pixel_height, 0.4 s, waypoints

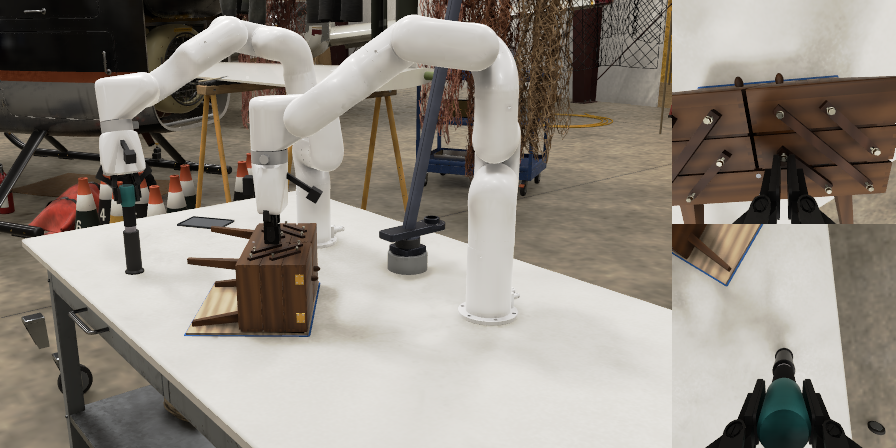R -522 430 1813, 12 97 -21, -88 0 -47, 37. L -142 451 1529, 0 100 0, -13 0 -99, 6. Camera 635, 0 27 96, 100 2 0

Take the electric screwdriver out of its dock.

R126192205500500500490 L275231181500607500494
